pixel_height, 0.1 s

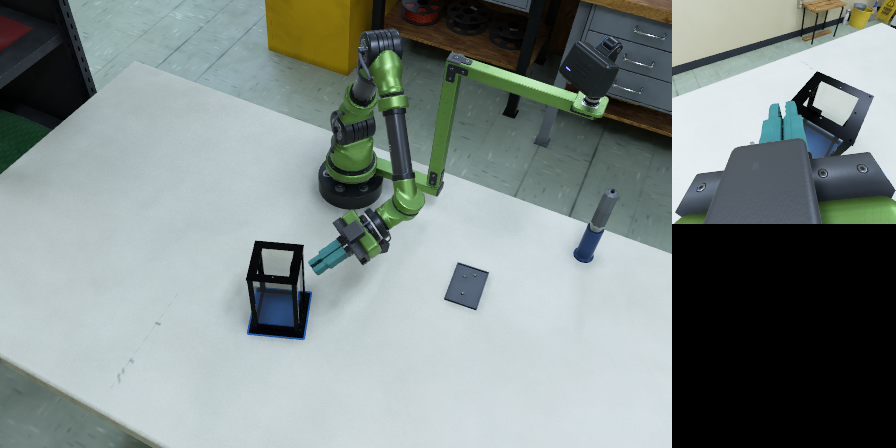R -24 1097 829, -81 37 -45, -54 -20 82, 6. Camera 1326, 1 76 65, 100 -1 0

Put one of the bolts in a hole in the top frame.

R301264241478508503498
